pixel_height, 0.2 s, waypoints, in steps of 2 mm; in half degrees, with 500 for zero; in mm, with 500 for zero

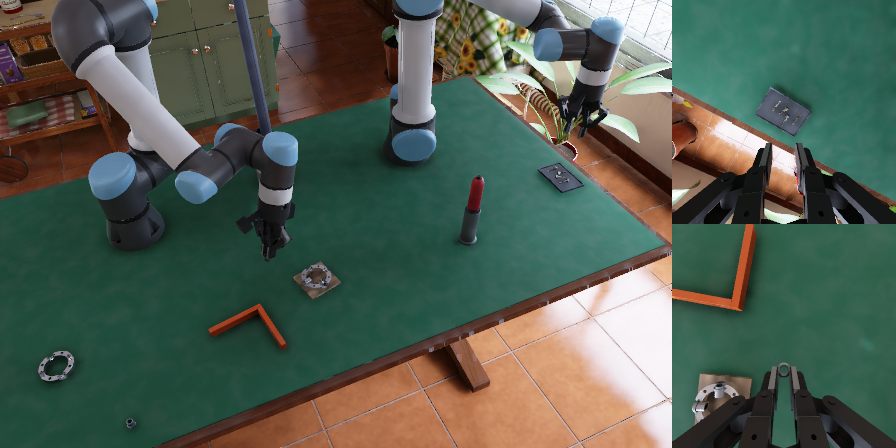R -200 976 901, -20 96 -18, -68 0 74, 12. L 620 887 1236, 0 100 0, -80 0 60, 26. Camera 1825, -3 71 71, 100 4 0

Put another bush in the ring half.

R272248426511501486495
